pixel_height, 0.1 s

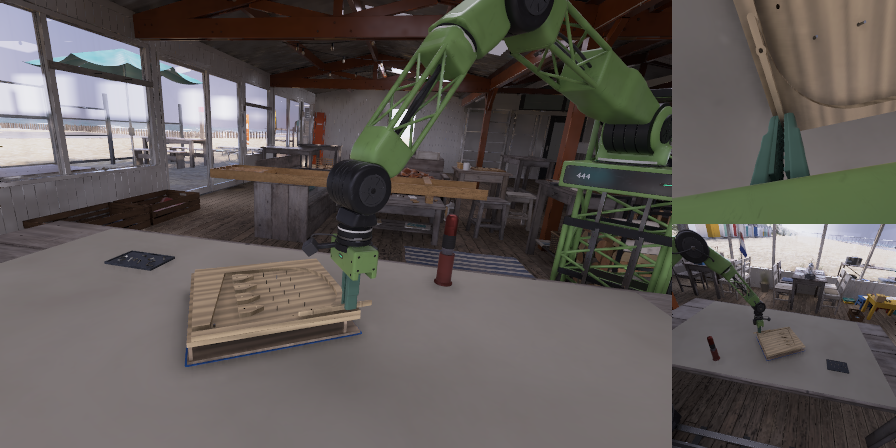R 41 330 580, -1 100 0, -36 0 93, 5. Base. Camera 379, 1 26 96, 100 -5 0

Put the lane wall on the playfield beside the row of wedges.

R347303060500500500495 B500500500
